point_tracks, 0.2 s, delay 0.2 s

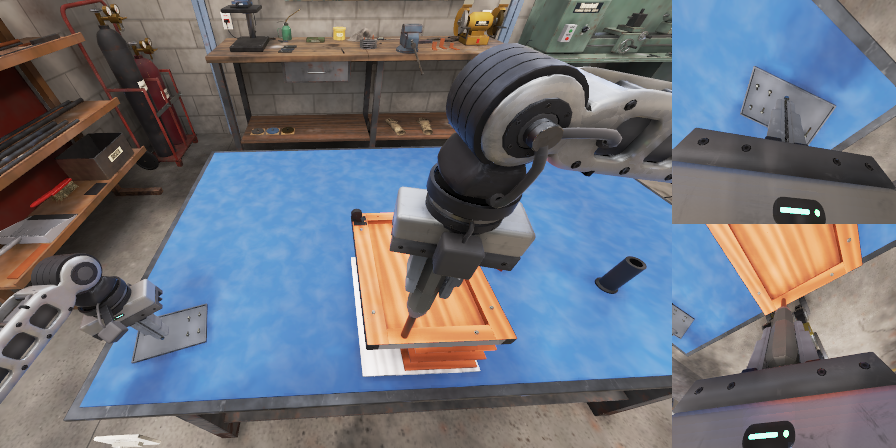R 111 71 320, 0 71 71, 98 15 -15, 29. L -365 222 553, 22 69 69, -86 47 -19, 2. Base. Head 0 45. Camera 1366, 0 -71 -71
0: (460.8, 207.8, 0.236)
1: (406.7, 278.6, 0.324)
2: (448.5, 286.1, 0.317)
10: (113.1, 301.4, 0.470)
11: (153.7, 332.7, 0.551)
12: (164.2, 327.0, 0.555)
base: (0.000, 0.000, 0.000)
head: (-0.001, 0.785)

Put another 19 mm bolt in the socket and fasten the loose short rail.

0: (459.2, 212.8, 0.240)
1: (417.8, 283.3, 0.326)
2: (434.6, 286.4, 0.323)
10: (152.5, 298.4, 0.492)
11: (203.8, 327.2, 0.558)
12: (211.2, 317.7, 0.564)
head: (-0.003, 0.785)
